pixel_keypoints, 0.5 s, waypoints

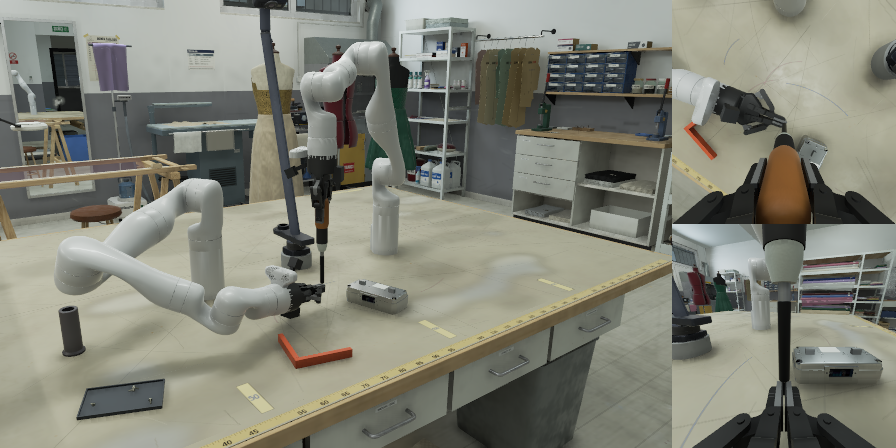R -50 171 1404, 59 -6 80, 80 16 -58, 1. L -36 -31 1367, -1 97 26, 24 -25 94, 36. Camera 599, 0 -96 -27

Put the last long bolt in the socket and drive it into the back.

R450607500478594498482596502 L485410500490478492480482508
